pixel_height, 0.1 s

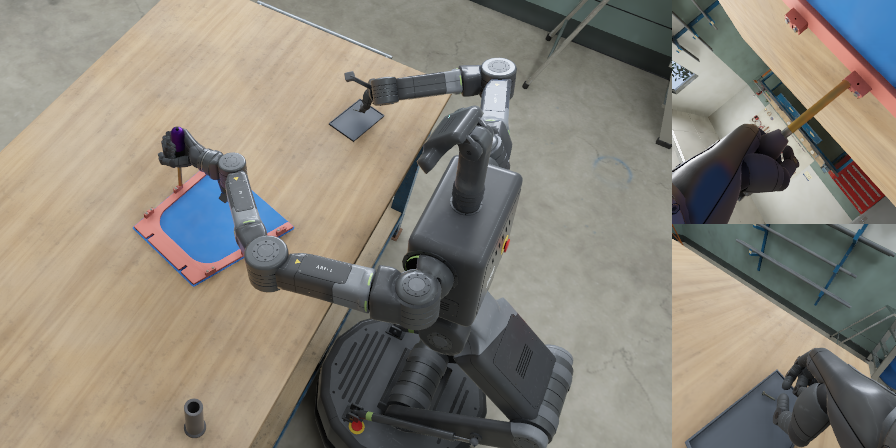R 273 1600 1608, -22 97 9, 27 -3 96, 0, tips 17 36 106, 18 58 108, 7 43 74, -10 41 66, -21 39 59. L -280 1478 1258, -99 9 -12, 11 -14 -98, 0, tips 36 -63 103, 20 -35 71, 5 -34 70, -9 -29 66, -21 -29 64. Base. Camera 1631, 10 80 59, 99 -12 0

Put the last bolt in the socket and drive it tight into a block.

R362105031500500500500t500500500i500500500m500500500r500500500l500500501 L152153151499500500500t499498499i501492486m499491486r499488489l499490482 B500500500
